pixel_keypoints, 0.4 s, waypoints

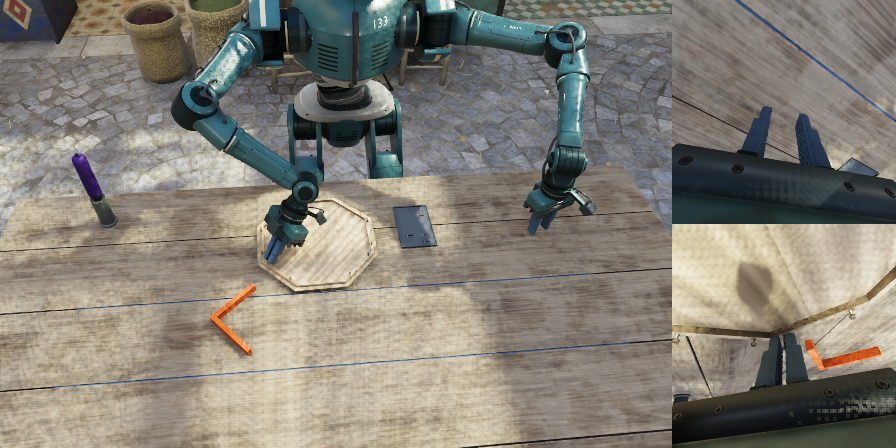R -162 81 1299, -43 80 41, 59 60 -54, 6. L 496 5 1273, 0 67 75, -90 32 -29, 30. Base. Camera 1064, 0 -67 -75

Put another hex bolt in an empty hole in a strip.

R454490500433544499437552502 L716450500 B500500500
